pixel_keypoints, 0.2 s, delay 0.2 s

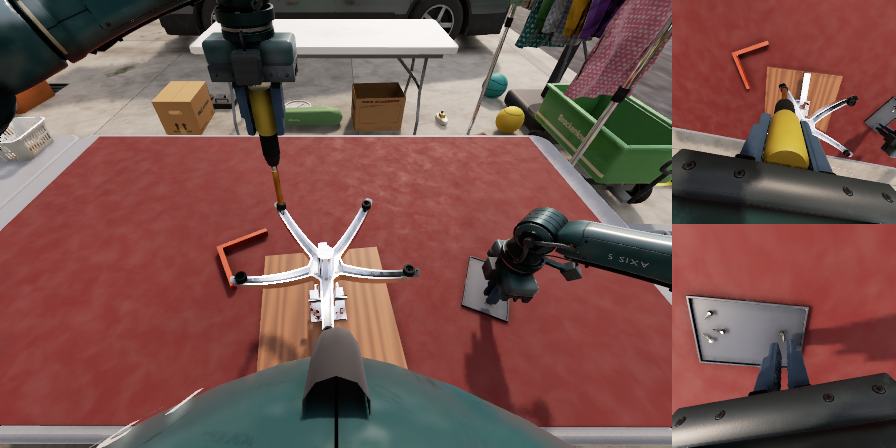R 333 153 624, 1 68 73, -10 73 -68, 9. L -110 -154 455, 0 69 72, 100 1 -1, 34. Base. Head 0 47. Camera 601, 0 -68 -73

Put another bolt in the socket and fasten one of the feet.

R678556500652594503655616496 L411221493435353496421353496 B500500500
